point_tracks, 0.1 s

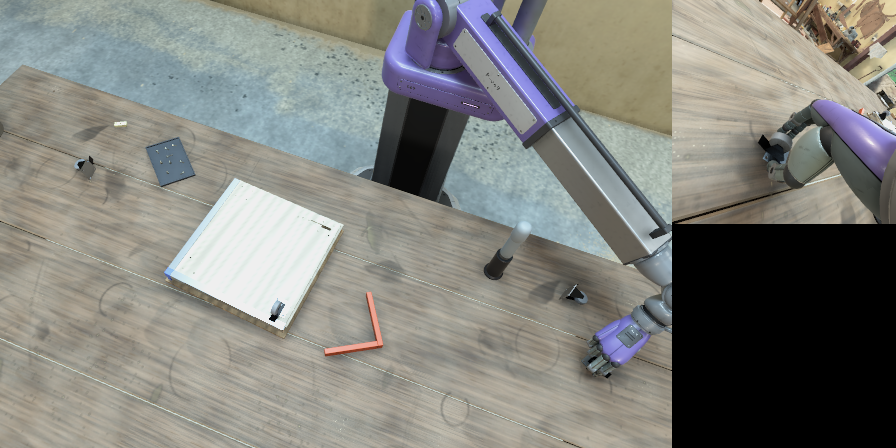R 595 310 1121, -5 53 84, -81 47 -35, 41, tips 15 19 122, 23 76 123, 6 76 123, -9 32 78, -18 32 70. Base. Camera 1107, 5 -53 -85
0: (630.9, 344.0, 1.020)
1: (609.7, 354.0, 1.132)
2: (592.6, 369.7, 1.110)
3: (0.015, 0.019, 0.122)
4: (0.023, 0.076, 0.123)
5: (0.006, 0.076, 0.123)
6: (-0.009, 0.032, 0.078)
7: (-0.018, 0.032, 0.070)
base: (0.000, 0.000, 0.000)

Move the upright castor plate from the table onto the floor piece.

0: (631.0, 344.2, 1.020)
1: (609.5, 354.4, 1.131)
2: (593.1, 369.5, 1.111)
3: (0.015, 0.020, 0.122)
4: (0.023, 0.071, 0.123)
5: (0.006, 0.075, 0.123)
7: (-0.018, 0.033, 0.070)
